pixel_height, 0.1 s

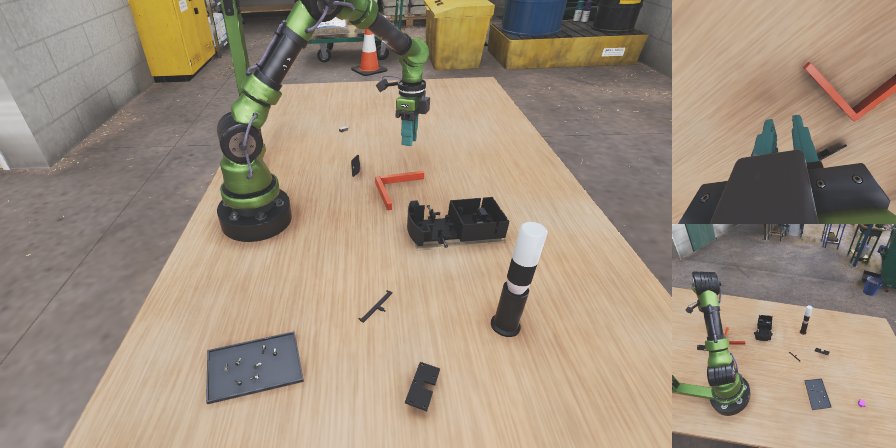R 173 495 1035, 0 100 -2, -46 -2 -89, 23. Camera 579, -3 60 80, 100 5 0

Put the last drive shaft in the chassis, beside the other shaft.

R395132078500478501500
